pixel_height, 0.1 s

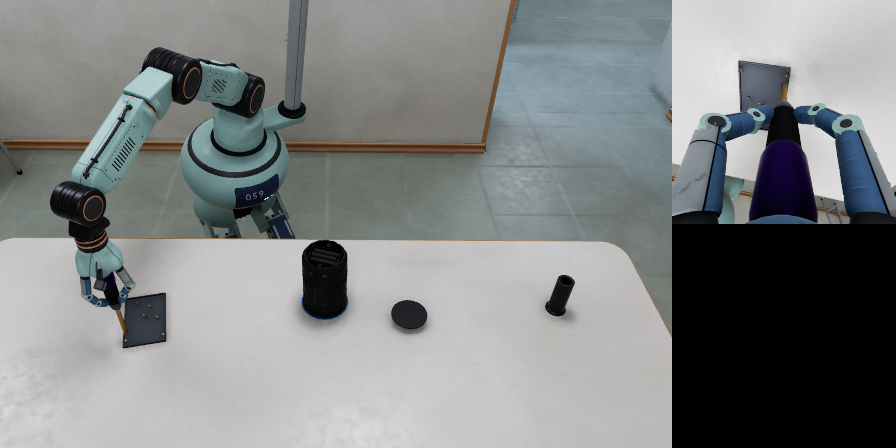R -471 972 852, 3 100 -4, -98 4 18, 22, tips 0 -20 145, 16 10 146, -15 10 145. Base. Camera 1109, 1 66 75, 100 -1 0

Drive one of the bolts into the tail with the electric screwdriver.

R116288137484498492499t502529482i462477465m535482471 B500500500
